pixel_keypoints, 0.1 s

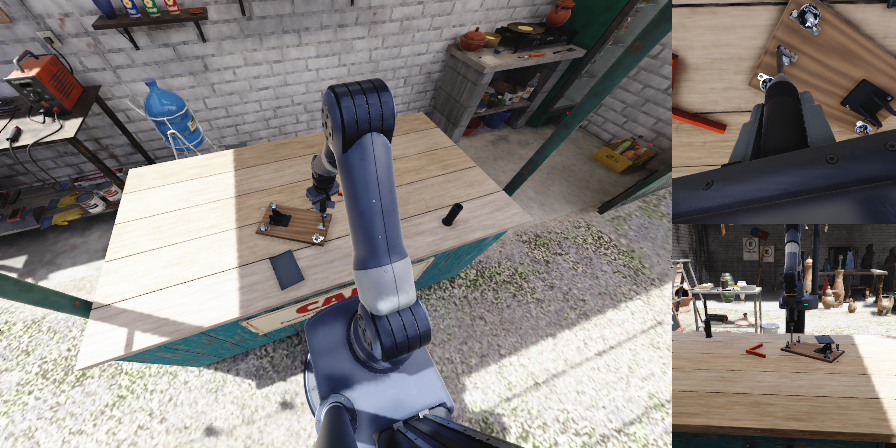R -54 -73 869, -9 45 89, -82 47 -32, 33. Base. Camera 1604, 0 -57 -82

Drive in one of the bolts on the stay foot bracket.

R486444503487470496482473509
